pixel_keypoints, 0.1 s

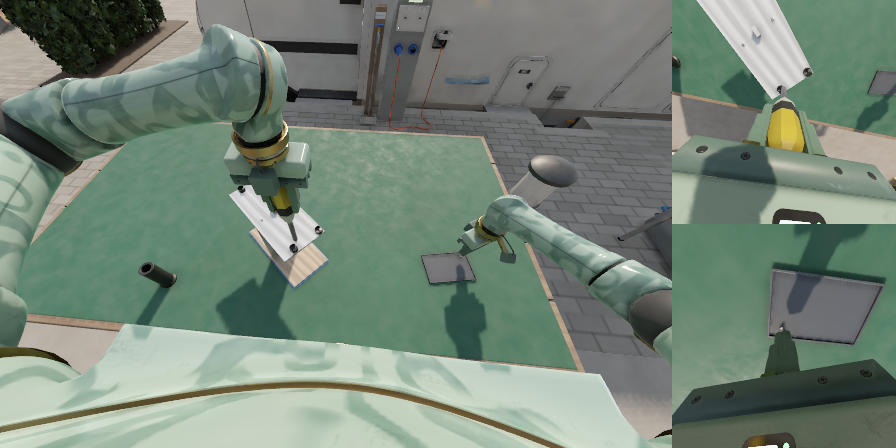R 403 86 702, 0 54 84, -91 35 -23, 0. L -94 -35 408, 1 54 84, 100 7 -5, 33. Base. Head 5 57. Camera 677, 0 -55 -84

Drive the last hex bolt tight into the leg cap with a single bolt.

R646513521628539519621544516 L429404512452480511441478507 B500500500
